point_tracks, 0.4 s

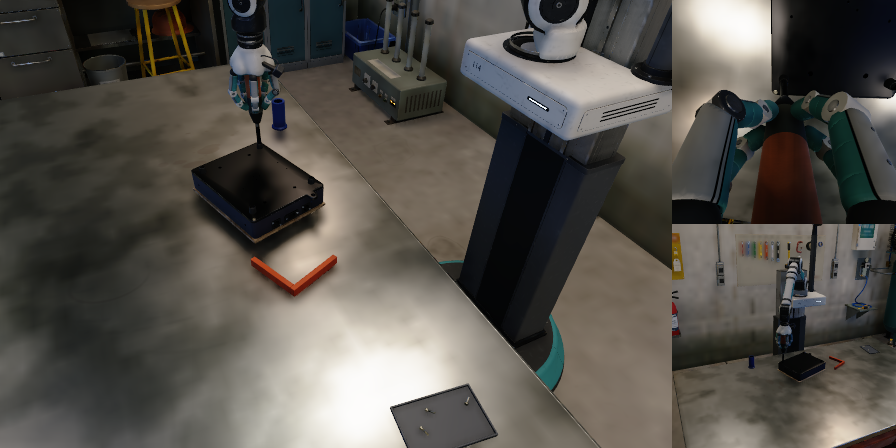R -201 -302 1237, -3 75 66, -99 -13 10, 31, tips 0 -22 146, 22 -6 146, 13 20 146, -13 20 147, -22 -6 146. Base. Camera 773, 2 -76 -65
0: (250.6, 55.5, 1.157)
1: (264.3, 103.3, 1.234)
2: (244.6, 101.1, 1.239)
3: (0.000, -0.022, 0.146)
4: (0.022, -0.006, 0.146)
5: (0.013, 0.020, 0.146)
6: (-0.013, 0.020, 0.147)
7: (-0.022, -0.006, 0.146)
base: (0.000, 0.000, 0.000)

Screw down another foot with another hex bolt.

0: (251.7, 56.5, 1.158)
1: (262.4, 103.9, 1.236)
2: (248.6, 102.3, 1.240)
3: (-0.003, -0.004, 0.136)
4: (-0.005, 0.006, 0.128)
5: (-0.008, -0.005, 0.125)
6: (0.009, -0.007, 0.123)
7: (0.008, 0.005, 0.126)
